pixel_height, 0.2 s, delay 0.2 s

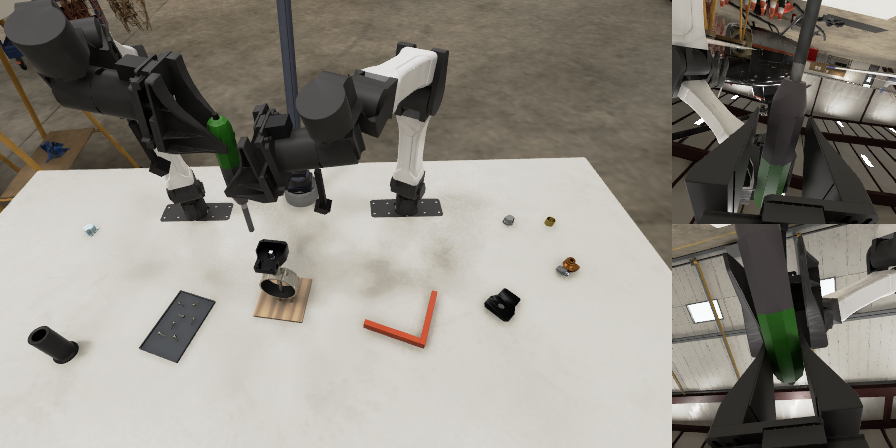R -166 279 406, 98 18 -10, 10 2 100, 30. L -164 353 406, -98 18 9, -10 0 -100, 49. Camera 717, -3 75 66, 100 3 0

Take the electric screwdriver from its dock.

R222140437500500500490 L236181363500500500471
